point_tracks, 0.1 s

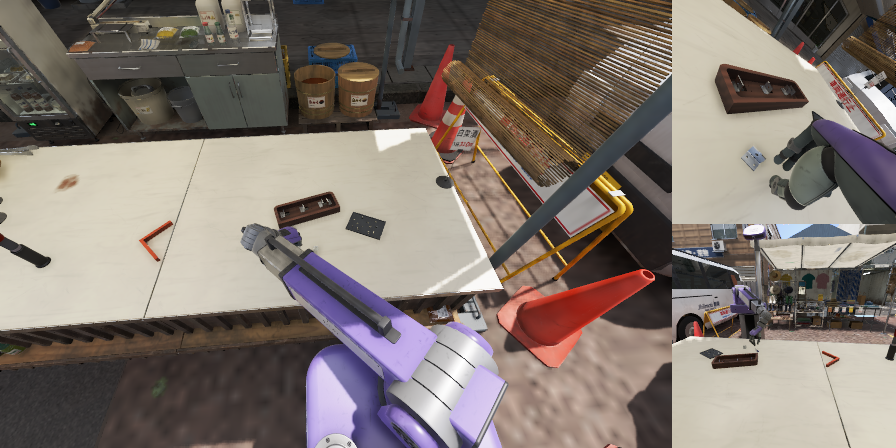R -173 84 979, 3 61 79, 63 -63 46, 14, tips 15 33 122, 24 62 123, 6 62 122, -9 31 78, -19 32 71. Base. Head -5 54. Camera 1653, 0 -59 -81
0: (282.9, 226.3, 0.884)
1: (285.8, 248.6, 0.971)
2: (292.2, 242.5, 0.987)
3: (0.015, 0.033, 0.122)
4: (0.024, 0.062, 0.123)
5: (0.006, 0.062, 0.122)
6: (-0.009, 0.031, 0.078)
7: (-0.019, 0.032, 0.071)
base: (0.000, 0.000, 0.000)
head: (-0.088, 0.942)

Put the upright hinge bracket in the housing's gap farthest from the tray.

0: (284.2, 228.0, 0.885)
1: (285.7, 249.3, 0.974)
2: (292.8, 244.0, 0.988)
4: (0.024, 0.061, 0.123)
5: (0.006, 0.062, 0.123)
7: (-0.017, 0.032, 0.070)
